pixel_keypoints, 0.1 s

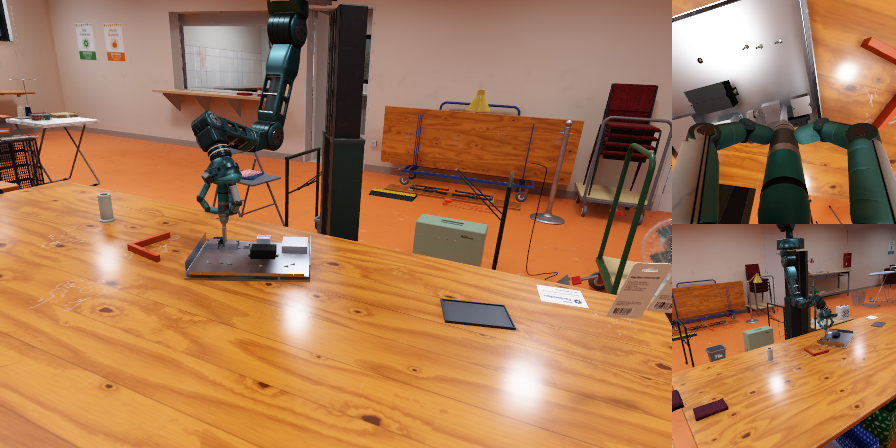R -312 -28 1165, -7 95 32, -75 -26 61, 24, tips 0 -21 136, 18 11 136, -16 9 135. Base. Camera 494, 5 -94 -34

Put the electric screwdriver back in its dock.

R387419500392484505385481497t500515490i485482484m512486489 B500500500
